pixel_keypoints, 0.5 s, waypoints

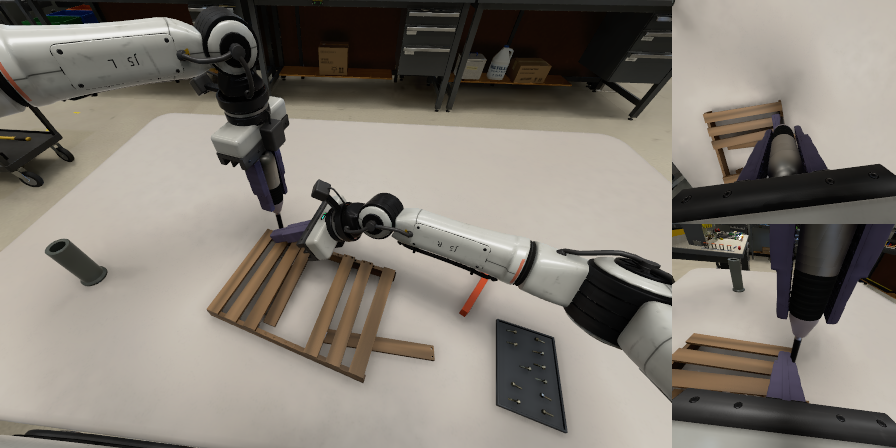R -127 26 599, -77 15 61, 36 -69 63, 0. L -120 -54 526, 4 63 77, 38 -73 57, 39. Base. Head 6 48. Camera 508, 0 -67 -74

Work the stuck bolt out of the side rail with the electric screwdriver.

R488509543450527548454517547 L417393493438460481432471525 B500500500 E502500
